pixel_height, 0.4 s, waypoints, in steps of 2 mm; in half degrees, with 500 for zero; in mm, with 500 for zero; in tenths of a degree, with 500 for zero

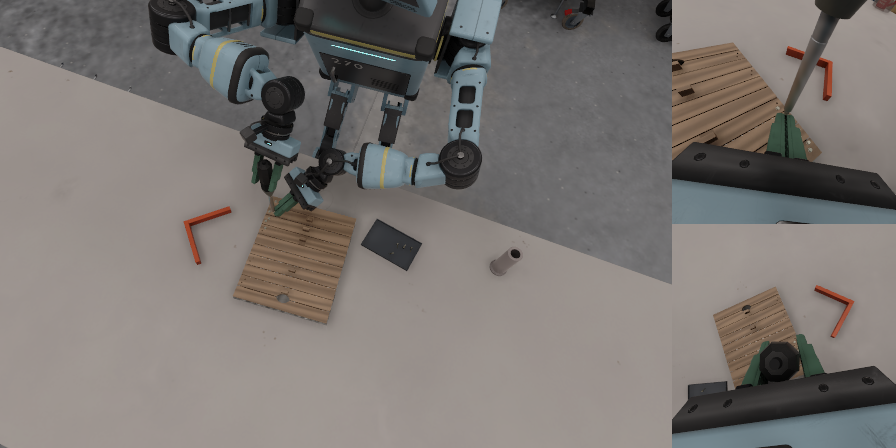R -130 811 492, -25 84 -49, -89 0 45, 35. L -114 989 508, -72 56 -41, -50 -1 87, 2. Base. Camera 1811, 4 90 43, 100 -5 0

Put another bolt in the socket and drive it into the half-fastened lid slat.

R264180500500500500465 L277209414500504500498 B500500500
